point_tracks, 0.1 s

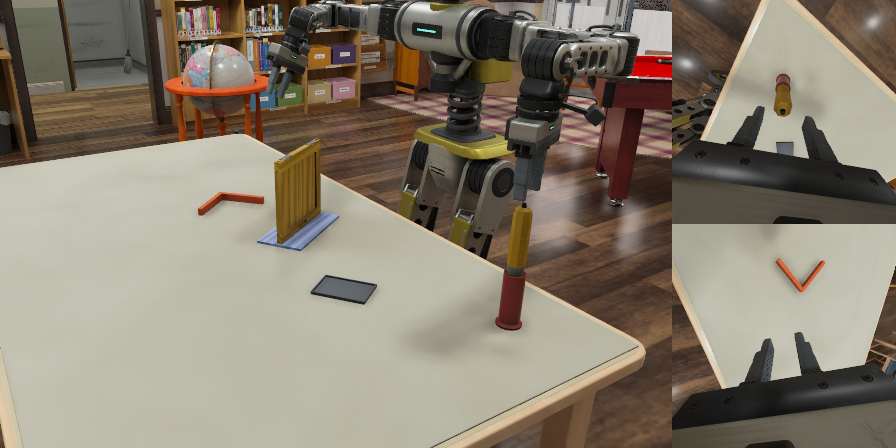R -171 -372 1757, -37 92 14, -67 -15 -72, 30. L 318 -60 1041, -2 92 39, -60 31 -74, 54. Base. Camera 613, 0 -92 -39
0: (289.4, 49.7, 1.740)
1: (280.8, 93.4, 1.775)
2: (267.5, 87.9, 1.739)
10: (536.7, 115.8, 0.993)
11: (517.9, 193.0, 1.013)
12: (534.5, 181.3, 1.068)
base: (0.000, 0.000, 0.000)

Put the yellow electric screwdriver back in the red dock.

done
